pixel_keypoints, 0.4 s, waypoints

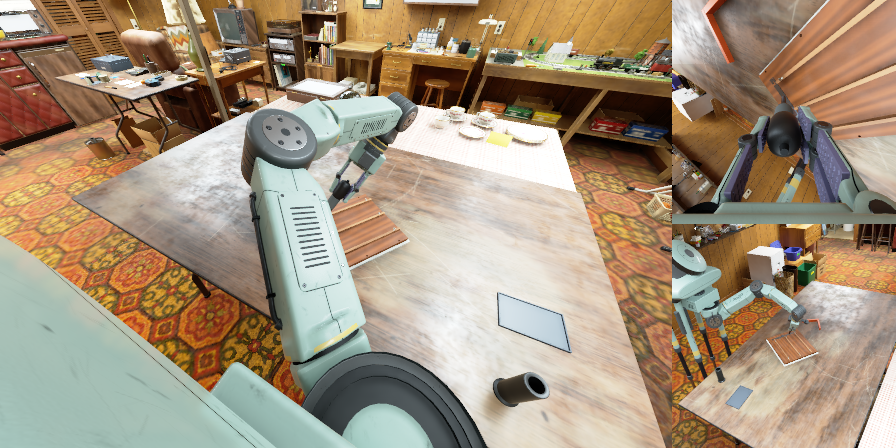R 14 -97 651, -56 70 45, 83 51 24, 36. Base. Head 28 47. Camera 1338, 0 -68 -73

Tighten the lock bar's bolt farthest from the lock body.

R498382401482443451489446435 B500500500 E500500
